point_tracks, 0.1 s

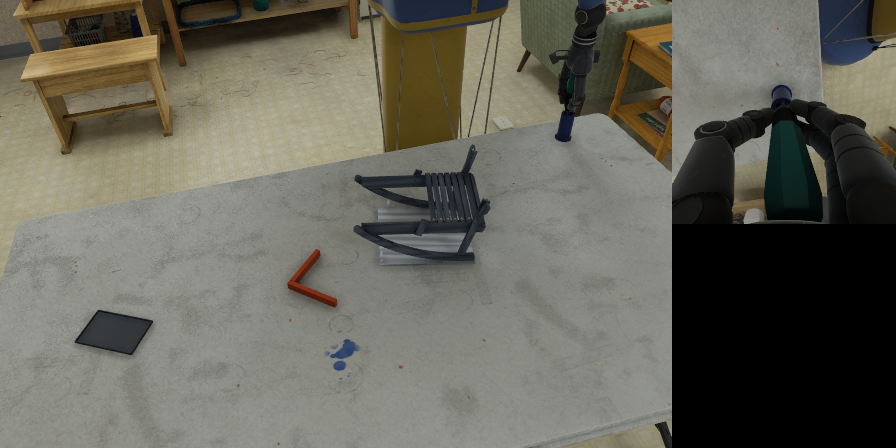R 687 -363 1705, 8 72 69, 3 -69 72, 18, tips 0 -23 176, 15 16 177, -15 19 177. Base. Camera 1038, -7 -75 -66
0: (577.8, 61.9, 1.623)
1: (570.9, 102.7, 1.692)
2: (567.5, 95.7, 1.719)
3: (0.000, -0.023, 0.176)
4: (0.015, 0.016, 0.177)
5: (-0.015, 0.019, 0.177)
base: (0.000, 0.000, 0.000)

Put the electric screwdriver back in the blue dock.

0: (577.2, 65.2, 1.629)
1: (569.7, 104.3, 1.704)
2: (567.7, 100.1, 1.720)
3: (0.000, -0.002, 0.167)
4: (0.015, -0.002, 0.170)
5: (-0.015, 0.002, 0.170)
base: (0.000, 0.000, 0.001)
